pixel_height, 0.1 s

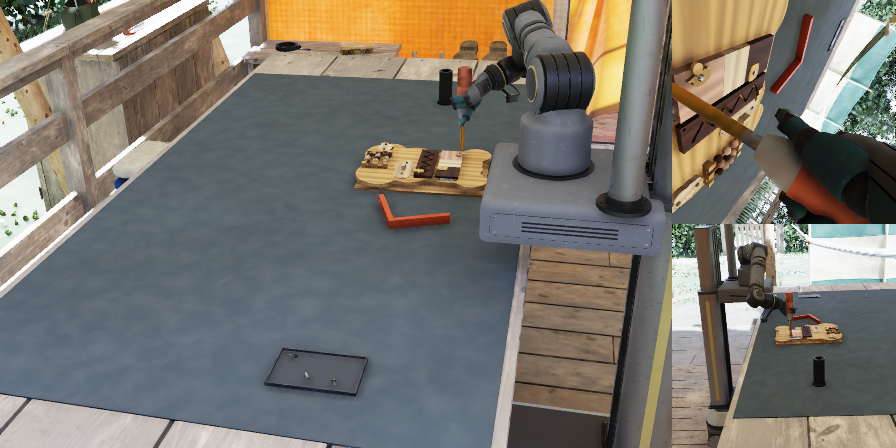R 241 690 1954, -84 39 38, -39 6 -92, 0, tips 58 79 66, 17 26 67, 4 21 56. Base. Camera 831, -2 46 89, 100 4 0

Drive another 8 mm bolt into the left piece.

R445106135500500500500t497501502i501499493m501503495 B500500500
